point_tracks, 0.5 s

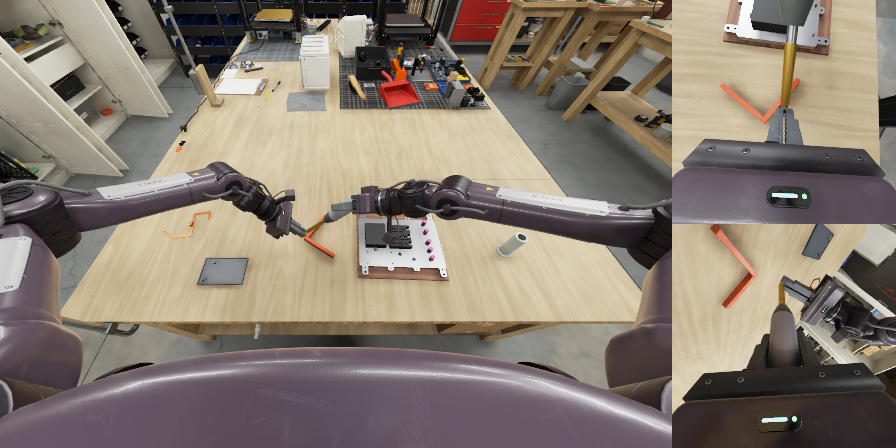R 13 -46 625, -79 4 61, -61 6 -79, 36. L -109 27 714, 56 47 68, 0 82 -57, 3. Base. Head 0 55. Camera 717, 0 -57 -82
0: (378.7, 202.4, 0.552)
1: (345.4, 206.4, 0.647)
2: (333.5, 206.4, 0.603)
10: (272.7, 212.4, 0.632)
11: (300.6, 234.4, 0.707)
12: (301.2, 228.4, 0.720)
base: (0.000, 0.000, 0.000)
head: (-0.002, 0.959)

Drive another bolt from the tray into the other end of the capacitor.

0: (378.8, 202.3, 0.551)
1: (341.7, 206.2, 0.632)
2: (337.4, 206.2, 0.616)
10: (273.5, 212.1, 0.630)
11: (301.4, 233.8, 0.706)
12: (301.9, 228.5, 0.717)
